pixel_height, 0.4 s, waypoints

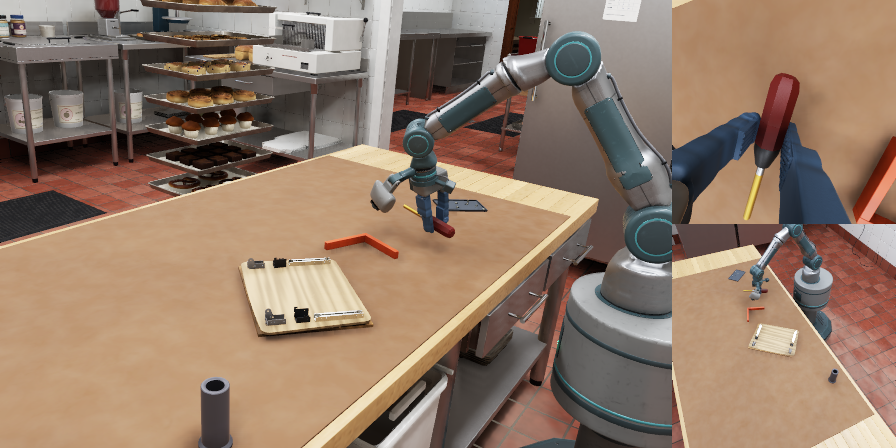R 281 555 1464, 24 96 16, -80 29 -52, 30. Base. Camera 609, 2 36 93, 100 -7 0

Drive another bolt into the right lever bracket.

R422216062485559524470 B500499500
